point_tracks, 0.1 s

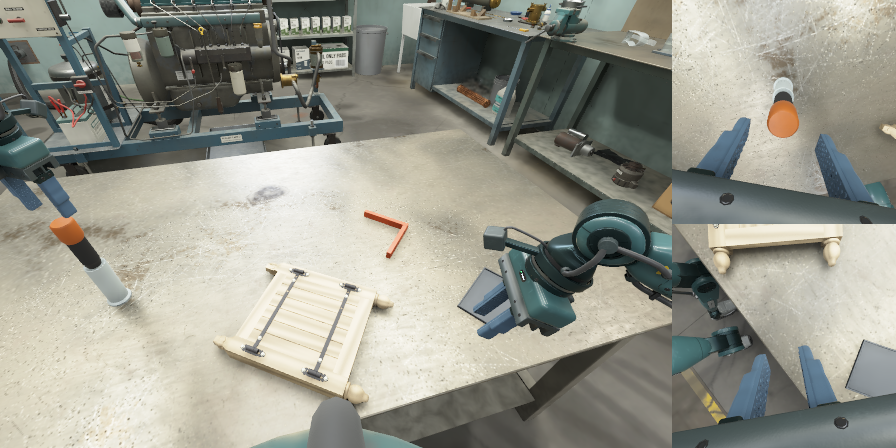R 231 148 477, -34 67 66, 18 -65 74, 30. L -488 -31 523, 0 74 68, 97 17 -19, 66. Base. Head 0 41. Camera 584, 0 -75 -66
0: (545.8, 275.6, 0.397)
1: (487.5, 333.4, 0.458)
2: (481.6, 305.0, 0.495)
10: (-5.1, 139.5, 0.442)
11: (68.0, 208.6, 0.515)
12: (28.3, 200.5, 0.532)
base: (0.000, 0.000, 0.000)
head: (0.000, 0.716)

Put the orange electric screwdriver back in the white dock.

0: (545.7, 275.5, 0.397)
1: (487.5, 333.3, 0.458)
2: (481.6, 304.9, 0.495)
10: (-10.5, 132.1, 0.436)
11: (64.2, 203.3, 0.508)
12: (24.1, 195.3, 0.525)
